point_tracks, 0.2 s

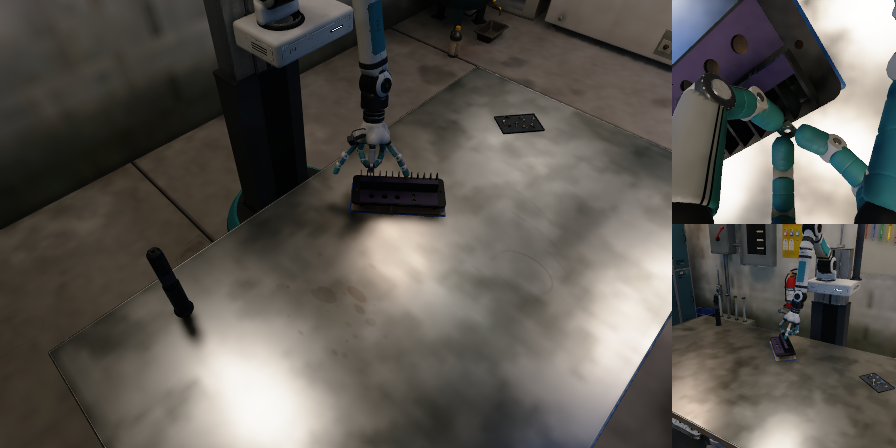R 104 -162 1314, -1 85 52, 7 -52 85, 16, tips 0 -14 133, 101 -33 138, 10 13 133, -10 13 132, -101 -33 138. Base. Camera 973, -1 -65 -76
0: (372.1, 129.3, 1.251)
1: (369.9, 170.9, 1.298)
2: (370.0, 165.9, 1.329)
3: (0.000, -0.014, 0.133)
4: (0.101, -0.033, 0.138)
5: (0.010, 0.013, 0.133)
6: (-0.010, 0.013, 0.132)
7: (-0.101, -0.033, 0.138)
base: (0.000, 0.000, 0.000)

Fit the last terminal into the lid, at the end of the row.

0: (371.3, 130.2, 1.253)
1: (369.7, 171.3, 1.302)
2: (369.6, 166.9, 1.329)
3: (0.000, -0.012, 0.131)
4: (0.102, -0.034, 0.138)
5: (0.008, 0.011, 0.131)
6: (-0.009, 0.012, 0.132)
7: (-0.102, -0.033, 0.138)
